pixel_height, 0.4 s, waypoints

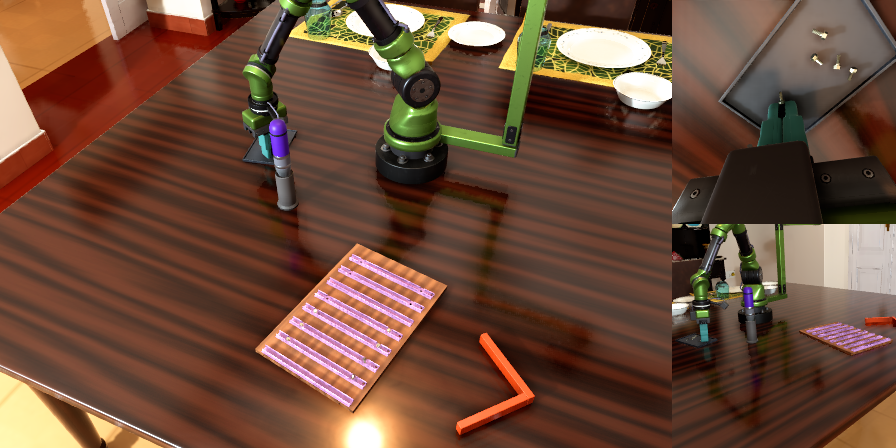R -200 802 1149, -3 100 4, 78 0 63, 6. Camera 819, -3 68 74, 100 4 0

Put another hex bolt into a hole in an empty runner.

R263148032497489497499
